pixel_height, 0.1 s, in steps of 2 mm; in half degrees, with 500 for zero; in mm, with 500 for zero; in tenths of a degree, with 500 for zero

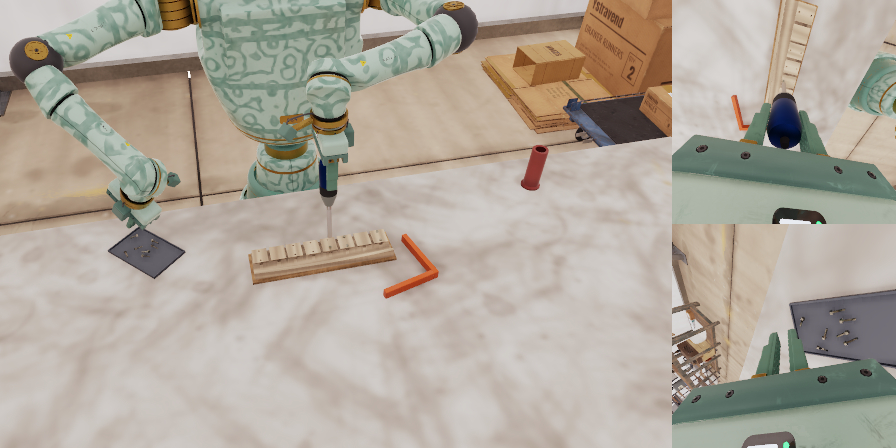R -466 889 952, -43 84 32, 70 54 -48, 13. L -12 724 900, 0 100 0, -23 0 97, 37. Base. Camera 1711, 0 69 73, 100 0 0

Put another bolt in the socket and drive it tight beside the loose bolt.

R122223403501497505500 L328176494500500500490
